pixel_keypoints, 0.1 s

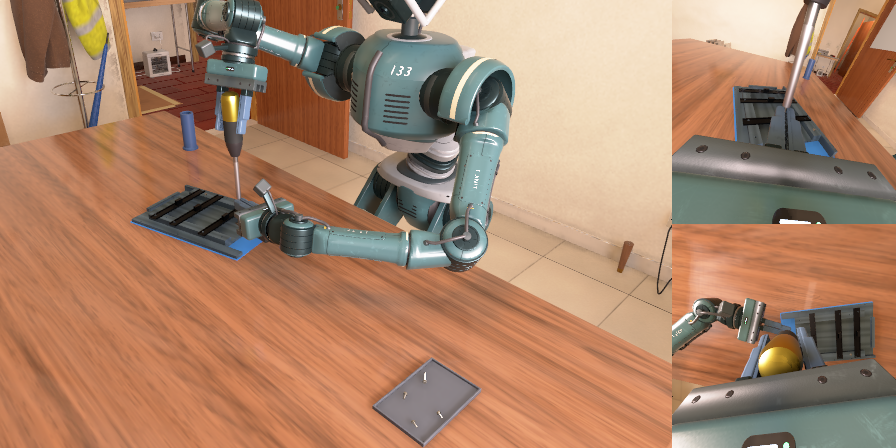R -206 -192 1071, -15 97 19, -92 -21 34, 37. L -200 -41 1156, -62 -31 72, 78 -30 54, 2. Base. Camera 647, 2 -87 -50

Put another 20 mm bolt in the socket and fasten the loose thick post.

R402259499399354506390352494 L435496500413467503398473497 B500500500
